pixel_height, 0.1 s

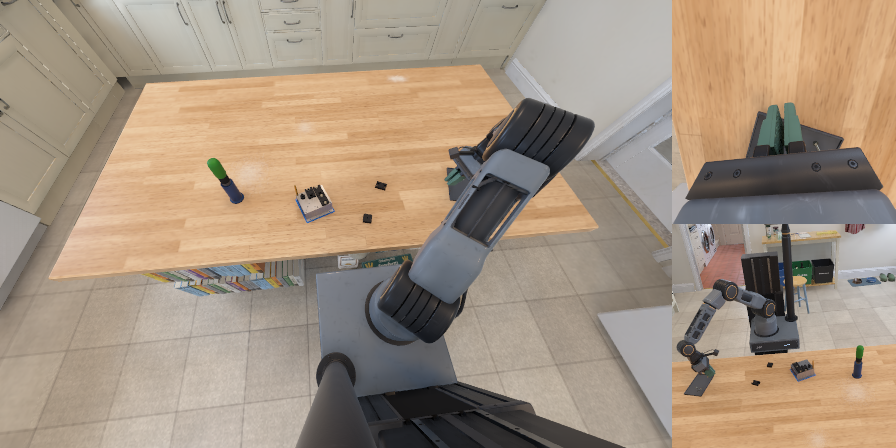R 388 593 481, -39 92 -9, -33 -4 94, 6. Base. Camera 654, 0 88 47, 100 0 0

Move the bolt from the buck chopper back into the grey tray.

R459181049503497486494 B500500500
